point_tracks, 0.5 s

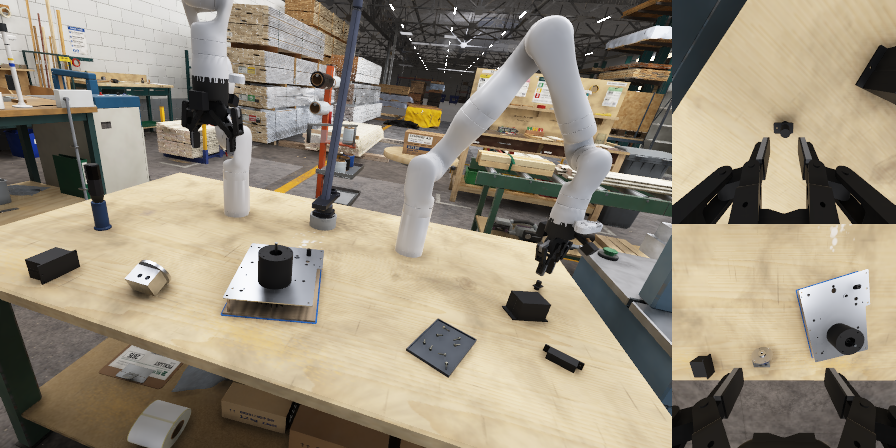R -288 -184 778, -11 91 39, 95 21 -22, 85. L 607 122 959, -10 92 39, -89 9 -44, 32. Camera 501, 10 -91 -39
0: (209.9, 89.7, 0.731)
1: (192.7, 141.2, 0.790)
2: (231.9, 148.1, 0.766)
10: (560.6, 227.5, 0.913)
11: (539.7, 266.7, 0.948)
12: (550.8, 264.0, 0.971)

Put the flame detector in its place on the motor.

0: (209.9, 89.7, 0.731)
1: (192.7, 141.2, 0.790)
2: (231.9, 148.1, 0.767)
10: (558.6, 230.8, 0.917)
11: (538.0, 269.7, 0.952)
12: (549.0, 267.0, 0.975)
